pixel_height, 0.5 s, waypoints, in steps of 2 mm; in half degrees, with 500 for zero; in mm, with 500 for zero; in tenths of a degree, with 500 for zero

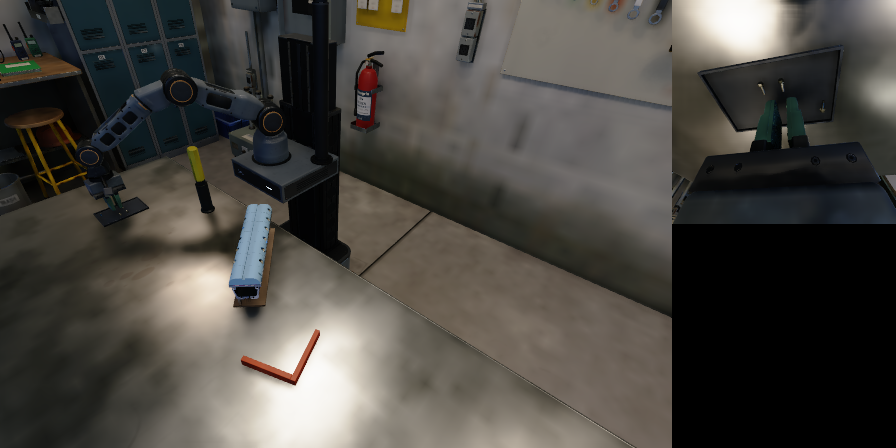R -743 684 958, 4 100 -4, -67 0 -75, 11. Base. Camera 1476, 1 62 79, 100 -2 0

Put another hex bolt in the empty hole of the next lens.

R116208394531499535500 B500500500
